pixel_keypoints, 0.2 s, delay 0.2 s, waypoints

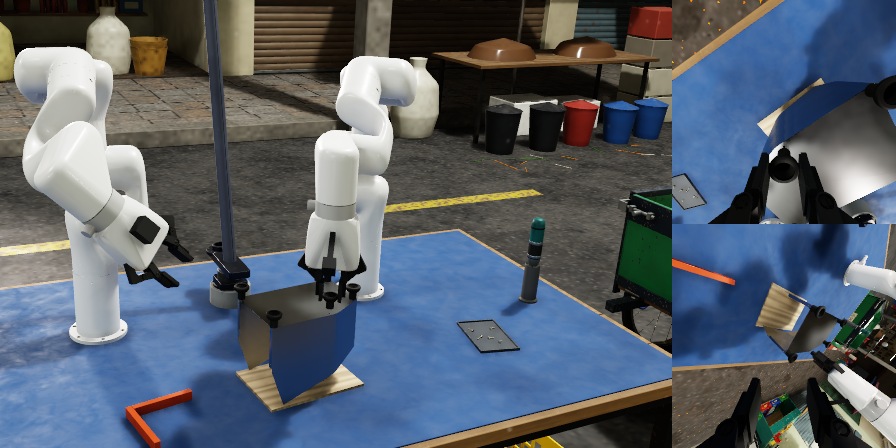R -288 73 1446, 60 59 53, 37 -80 48, 46. L -10 122 1574, -5 94 34, -100 -8 5, 29. Camera 882, 5 -94 -34

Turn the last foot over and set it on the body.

R287500500 L497515503477601503511605502
